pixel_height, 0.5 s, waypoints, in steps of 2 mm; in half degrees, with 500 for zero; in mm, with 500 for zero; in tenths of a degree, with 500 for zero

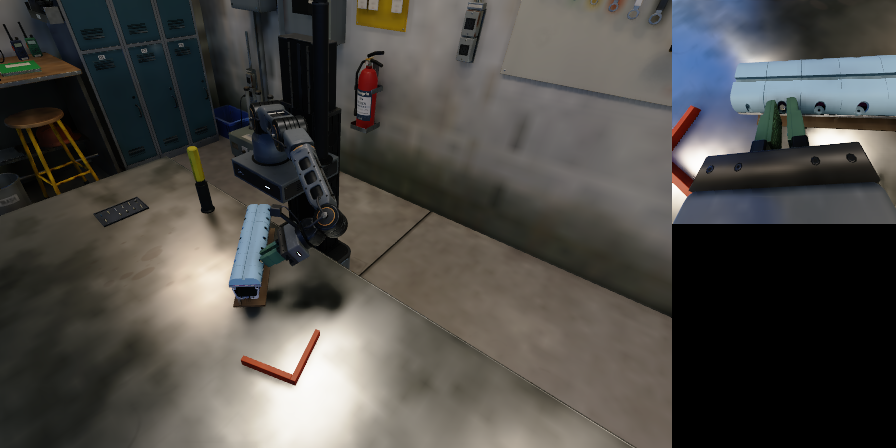R -163 611 634, -85 49 -19, -22 -1 98, 11. Base. Camera 1476, 1 62 79, 100 -2 0

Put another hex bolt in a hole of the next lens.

R230204475505526442500
